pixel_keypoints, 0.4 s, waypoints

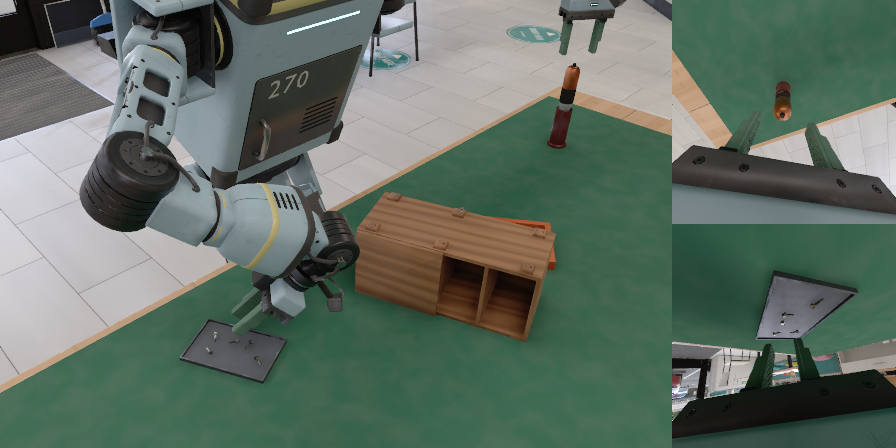R -154 155 994, -71 62 35, 15 61 -78, 28. L 567 -411 1437, 0 82 58, -99 9 -12, 62. Base. Camera 752, -1 -82 -58

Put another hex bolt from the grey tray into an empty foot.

R453594515401641510401672509 L751159500 B500500500
